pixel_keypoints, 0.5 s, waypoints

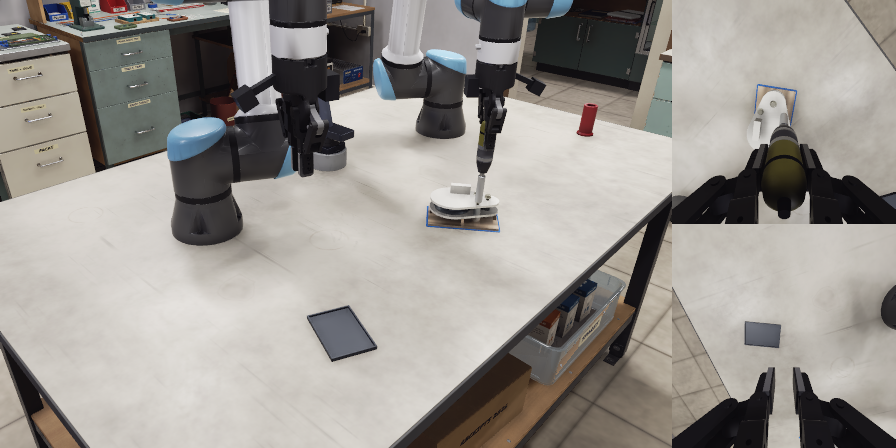R -50 -98 853, 0 87 49, -46 -43 77, 18. L 303 -177 1164, 1 87 50, 0 50 -87, 33. Camera 628, 0 -87 -50

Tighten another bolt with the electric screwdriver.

R463277500 L657283504651377507647364500
